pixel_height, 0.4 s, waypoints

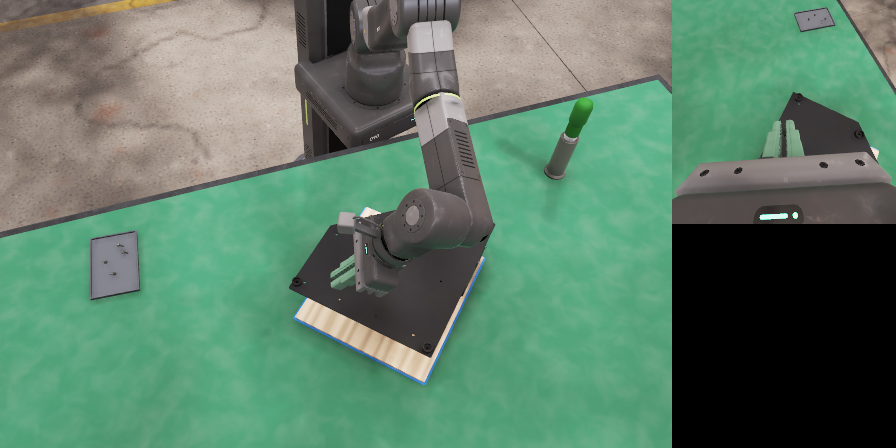R 4 854 498, -56 83 6, -3 -9 100, 6. Camera 1057, 0 81 58, 100 0 0

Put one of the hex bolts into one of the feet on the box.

R436307220489478521499
